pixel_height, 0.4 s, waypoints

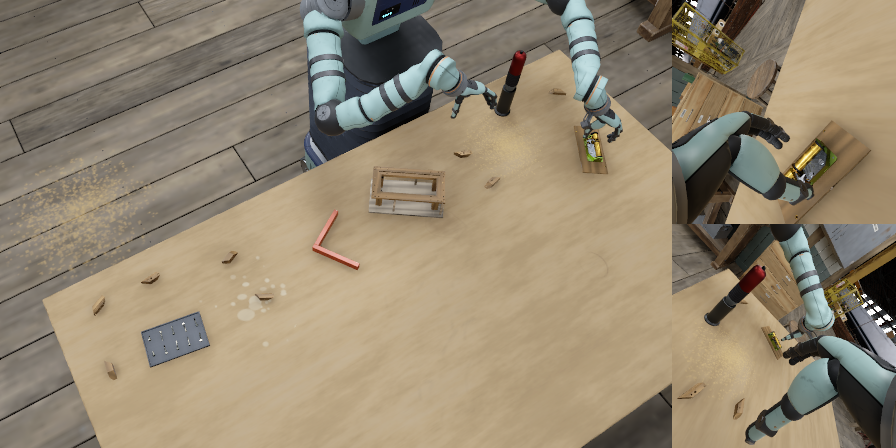R 347 1249 1097, 15 99 -9, 95 -12 27, 81, tips 13 -10 103, 20 89 104, 5 90 105. L 731 1405 1137, -7 100 7, -100 -8 6, 56, tips 13 -5 105, 20 -73 105, 5 -73 105. Base. Camera 1492, 0 86 52, 100 0 0

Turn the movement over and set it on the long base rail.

R471108243t500500500i500500500m500500500 L597143053499496499501t499500500i500500500m500500501 B500500500
